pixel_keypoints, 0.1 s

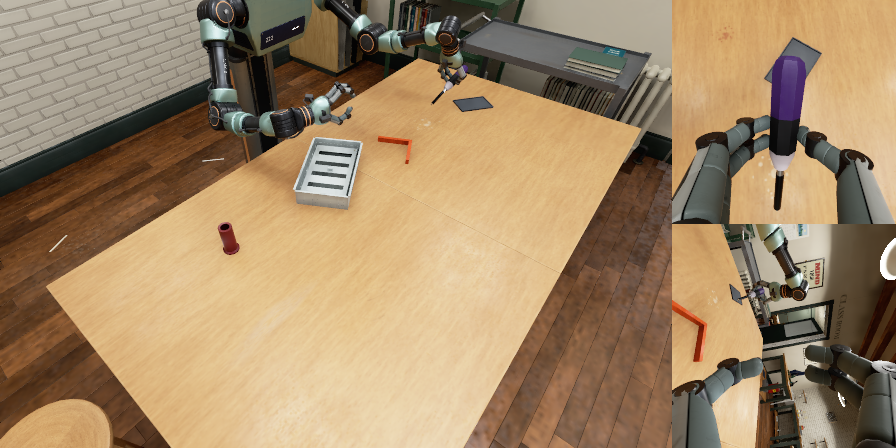R 52 -382 1198, 87 -38 30, 2 -59 -81, 40, tips 0 -29 129, 12 28 131, -12 28 131. L 460 -567 1515, 33 38 87, 67 55 -49, 24, tips 0 21 146, 12 -20 146, -12 -21 146. Base. Camera 877, -1 -69 -72

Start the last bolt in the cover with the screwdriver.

R482332500515329503516300497t500500500i500500500m500500500 L613249500618285502613281497t500478491i500520492m500517494 B487439500
